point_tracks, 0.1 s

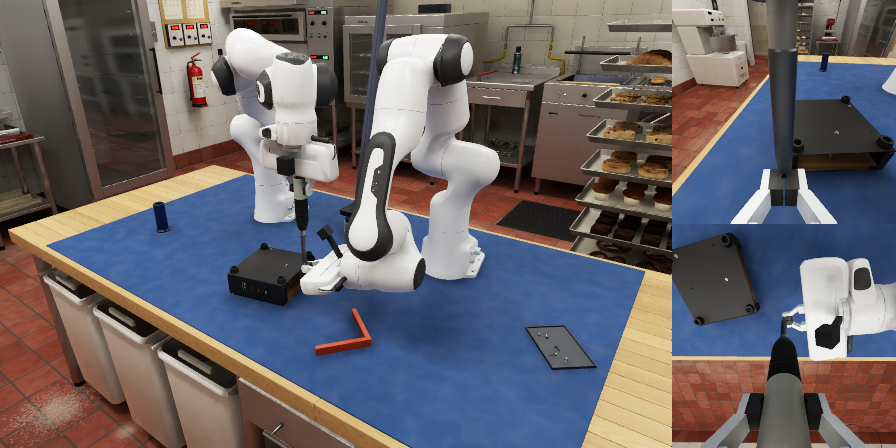R -81 -81 1093, 2 91 41, 79 23 -56, 30. L -65 104 1172, -87 -1 49, 46 -37 81, 1. Camera 717, -3 -91 -40
0: (296.0, 134.6, 1.044)
1: (290.8, 185.0, 1.108)
2: (307.4, 189.2, 1.079)
10: (352.0, 268.8, 1.113)
11: (310.2, 264.1, 1.180)
12: (305.8, 268.0, 1.163)

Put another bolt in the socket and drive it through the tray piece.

0: (296.1, 134.6, 1.045)
1: (295.7, 186.2, 1.099)
2: (302.3, 187.9, 1.088)
10: (352.0, 268.6, 1.113)
11: (310.1, 264.0, 1.180)
12: (305.9, 267.7, 1.163)
